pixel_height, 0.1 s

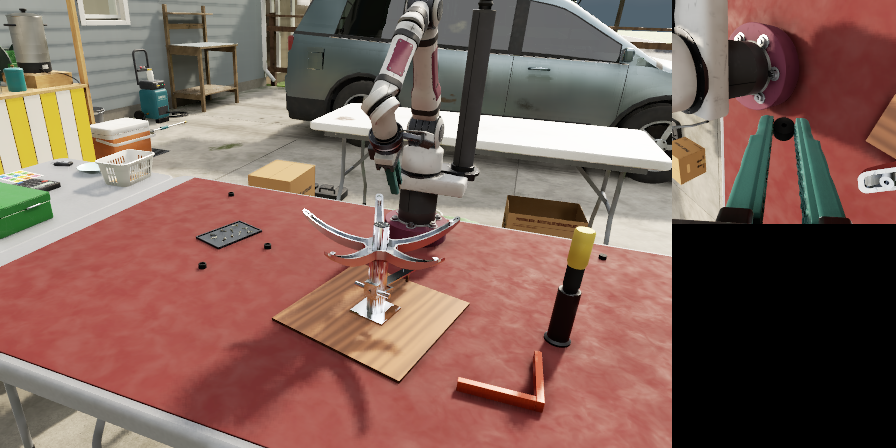R 148 352 1037, 25 81 53, -30 59 -75, 18. Camera 557, 1 40 92, 100 -3 0

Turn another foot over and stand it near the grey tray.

R383183199503515514494
